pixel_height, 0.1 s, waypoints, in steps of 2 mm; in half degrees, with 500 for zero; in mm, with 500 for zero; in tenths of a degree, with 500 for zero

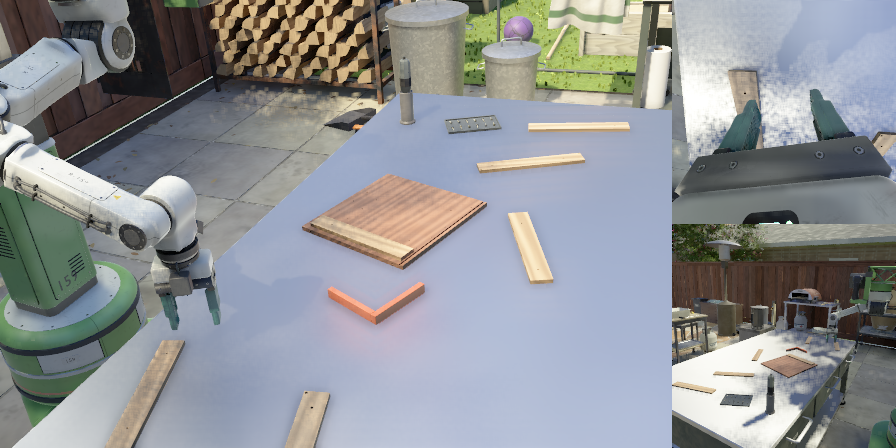R -321 721 974, 0 100 0, 100 0 7, 62. Base. Camera 1559, -5 50 87, 99 10 0

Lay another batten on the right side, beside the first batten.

R151346419500518500500 B500500499
